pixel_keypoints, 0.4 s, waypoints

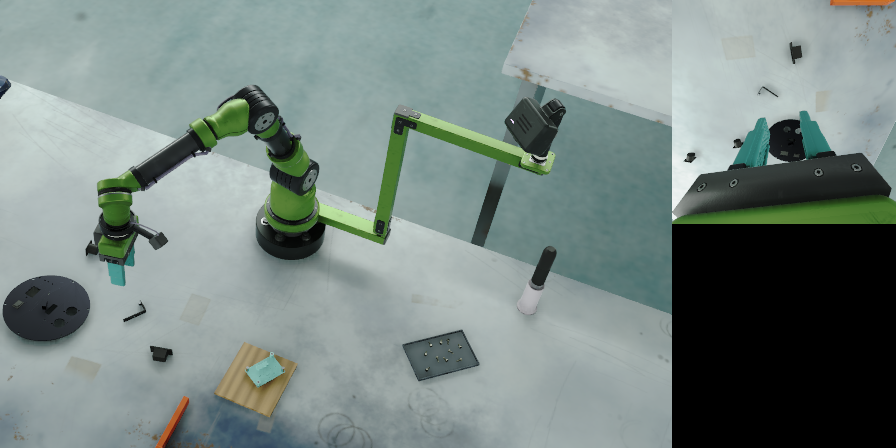R -430 93 1753, -11 68 72, -17 70 -69, 43. Camera 2383, 9 -66 -75

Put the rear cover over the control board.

R251517525266566519245586526
